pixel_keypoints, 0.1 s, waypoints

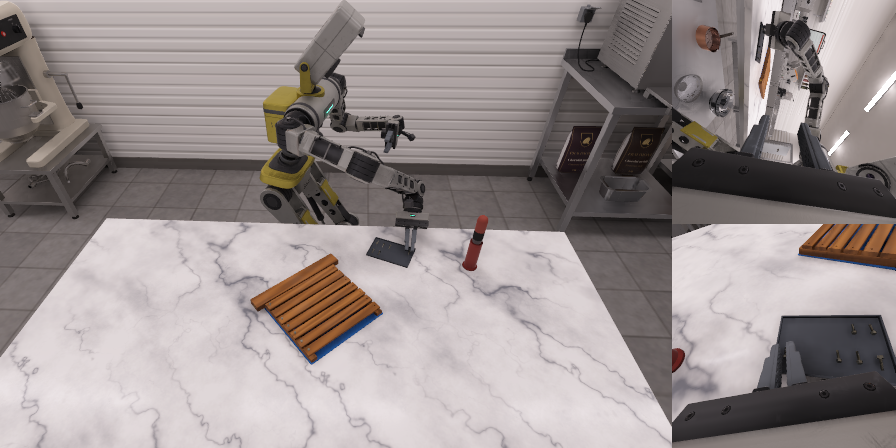R 252 80 1378, -12 97 -20, -99 -9 12, 8. L 211 -327 1671, -32 62 -72, -1 -76 -65, 40. Base. Camera 987, -1 -76 -65

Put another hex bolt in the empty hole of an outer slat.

R572483501577534501566534500 L556362500 B500500500
